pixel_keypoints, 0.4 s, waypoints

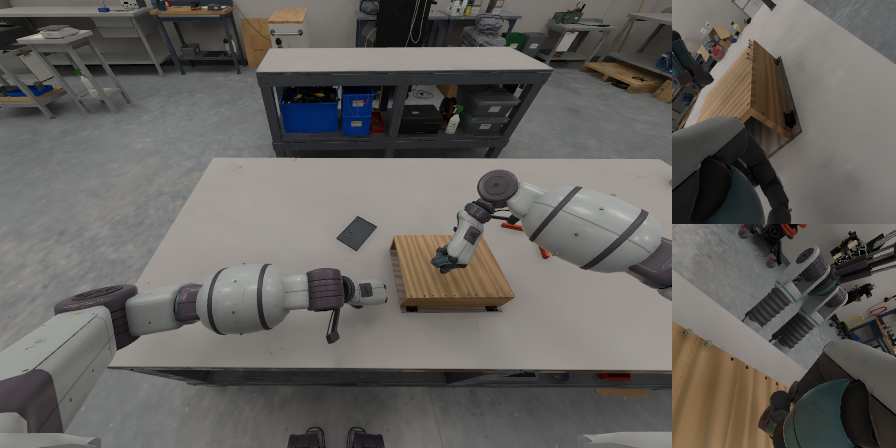R 289 111 665, -38 47 80, -41 69 -60, 0, tips 47 79 126, 30 52 79, 8 50 81. L 89 234 697, -1 40 92, -98 17 -8, 0, tips 24 -49 132, 28 -67 134, 9 -55 85. Base. Head 0 50. Camera 712, 0 -64 -77

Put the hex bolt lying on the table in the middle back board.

R629531501596550501595558501t500501500i500500501m500500500 L537606480528610486535608486t500500500i500500499m500500500
